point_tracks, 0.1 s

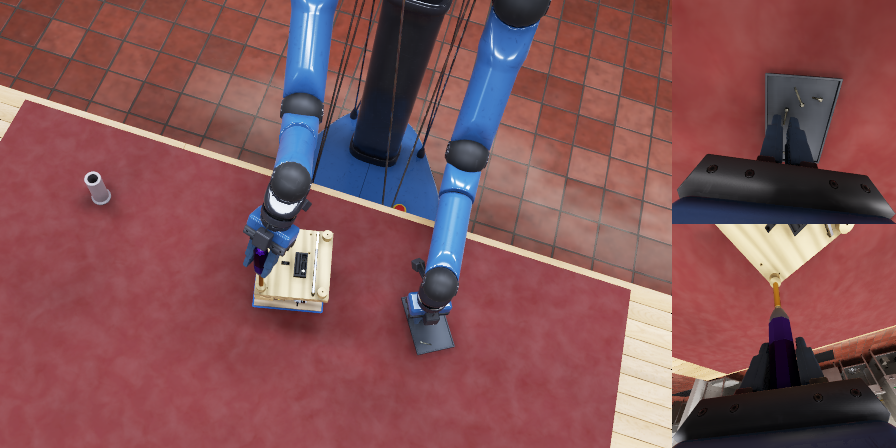R -160 84 1445, -34 73 59, 84 51 -15, 34. L 206 226 1709, -8 43 90, 99 -8 12, 11. Base. Camera 1660, 9 -40 -91
0: (274.1, 220.9, 1.374)
1: (246.6, 256.9, 1.449)
2: (268.2, 270.5, 1.441)
10: (429.6, 299.5, 1.601)
11: (425.8, 315.1, 1.711)
12: (413.5, 316.3, 1.707)
base: (0.000, 0.000, 0.000)

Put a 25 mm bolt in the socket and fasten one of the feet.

0: (273.8, 222.4, 1.378)
1: (248.6, 259.2, 1.453)
2: (266.1, 270.3, 1.446)
10: (429.5, 299.7, 1.601)
11: (425.7, 315.3, 1.711)
12: (413.5, 316.5, 1.708)
